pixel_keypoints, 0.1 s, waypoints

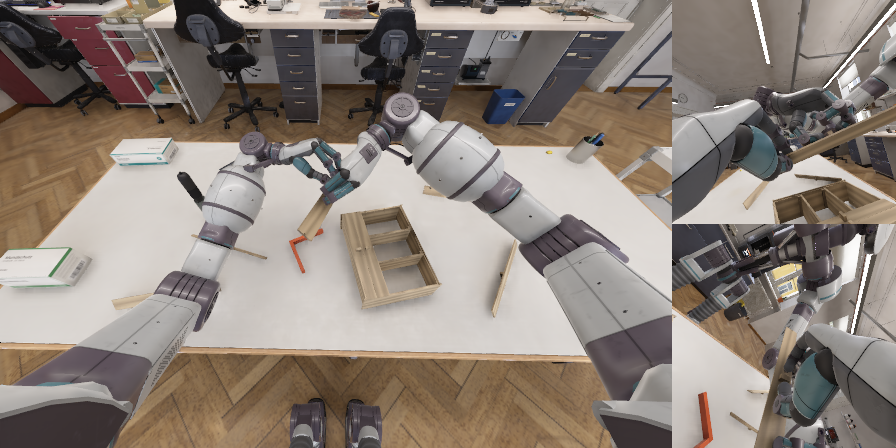R -21 -70 565, -67 50 55, -31 49 -82, 9, tips 24 37 133, 26 79 136, 8 54 93. L -7 -131 636, 73 66 17, -63 57 54, 0, tips 22 -47 153, 31 -65 155, 6 -68 154. Base. Camera 714, 0 -59 -81

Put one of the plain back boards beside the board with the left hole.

R524415509491457502488462514t500500501i500500500m500500500 L465385500t504482494i499512495m500505498 B500500500
